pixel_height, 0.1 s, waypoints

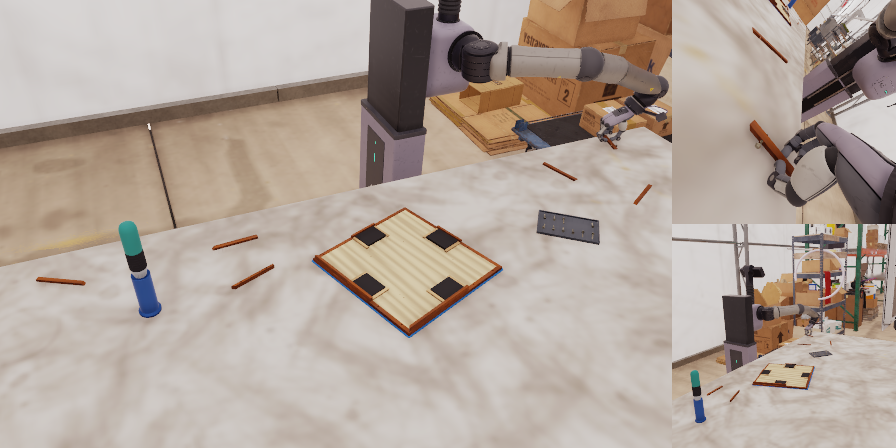R 840 916 1599, -1 100 1, -100 -1 -4, 0, tips 15 31 89, 16 49 90, 6 38 53, -8 36 47. Base. Camera 914, 0 61 79, 100 0 0

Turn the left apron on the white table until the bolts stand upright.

R605138006501500501499t500504499i501495498m500500500r500499501 B500500500
